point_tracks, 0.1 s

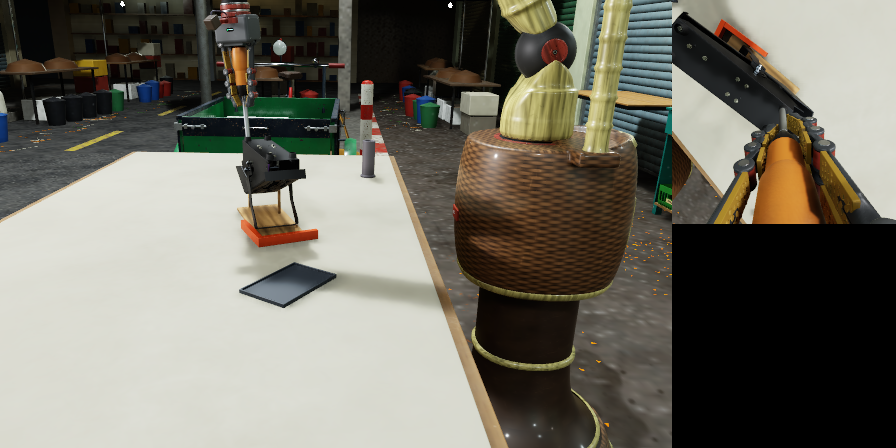R -209 -285 1259, 5 95 31, -89 -10 45, 25. Base. Camera 400, 1 -95 -31
0: (237.8, 42.9, 1.222)
1: (251.5, 98.1, 1.249)
2: (235.6, 98.2, 1.269)
base: (0.000, 0.000, 0.000)

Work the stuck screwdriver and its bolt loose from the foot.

0: (237.4, 42.1, 1.223)
1: (248.0, 97.2, 1.253)
2: (238.7, 97.4, 1.264)
